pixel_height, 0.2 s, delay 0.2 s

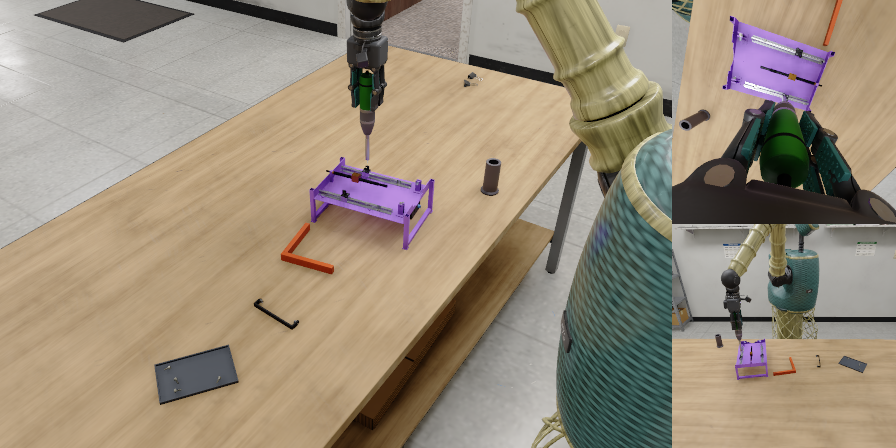R 55 648 1332, 0 100 1, -88 0 47, 35. Base. Camera 946, -2 61 79, 100 3 0

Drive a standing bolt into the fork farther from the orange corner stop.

R367105279500500500490 B500500500
